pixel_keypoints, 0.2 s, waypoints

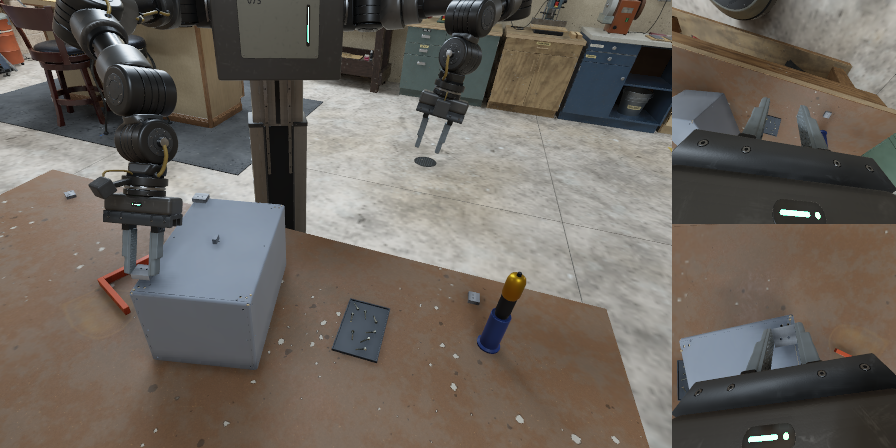R -327 72 655, -9 99 10, -100 -9 3, 30. L 228 -195 960, -24 86 45, 93 33 -14, 39. Base. Camera 678, 5 -81 -58

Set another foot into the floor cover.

R307460495318568495292564495 L608308500 B500500500
